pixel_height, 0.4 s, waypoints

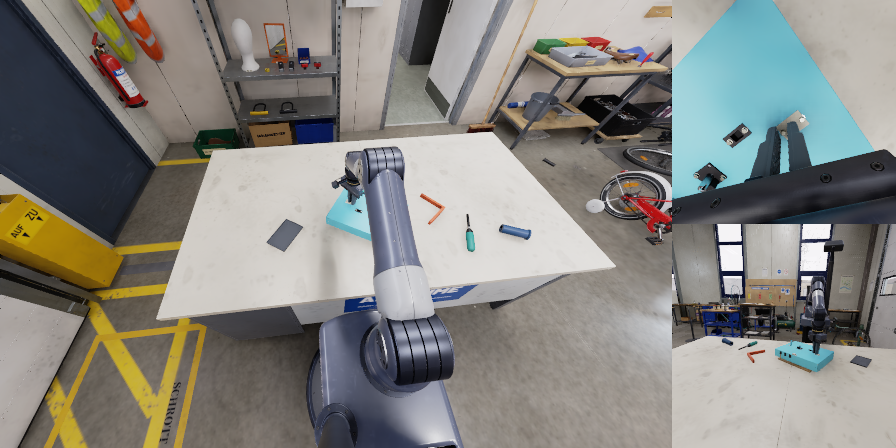R 72 762 682, 0 100 0, -67 0 74, 12. Base. Head -6 54. Camera 843, 0 81 59, 100 0 0

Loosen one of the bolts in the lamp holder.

R351200081500557500500 B500500500
